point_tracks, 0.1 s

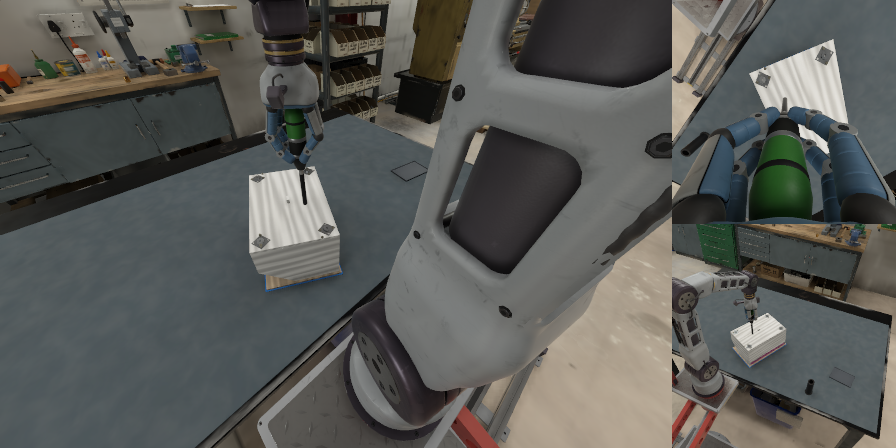R -74 -143 458, 1 70 71, -100 -4 6, 8, tips 19 -12 145, 18 12 146, -18 10 145, -18 -10 145. Base. Camera 569, 0 -70 -72
0: (288.2, 82.3, 0.372)
1: (304.7, 151.0, 0.457)
2: (290.9, 150.8, 0.459)
3: (0.019, -0.012, 0.145)
4: (0.018, 0.012, 0.146)
5: (-0.018, 0.010, 0.145)
6: (-0.018, -0.010, 0.145)
base: (0.000, 0.000, 0.000)

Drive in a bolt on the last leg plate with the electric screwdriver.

0: (258.9, 89.0, 0.361)
1: (279.4, 158.5, 0.445)
2: (269.2, 158.3, 0.446)
3: (0.016, 0.014, 0.130)
4: (0.022, -0.029, 0.115)
5: (-0.014, -0.028, 0.118)
6: (-0.014, 0.028, 0.119)
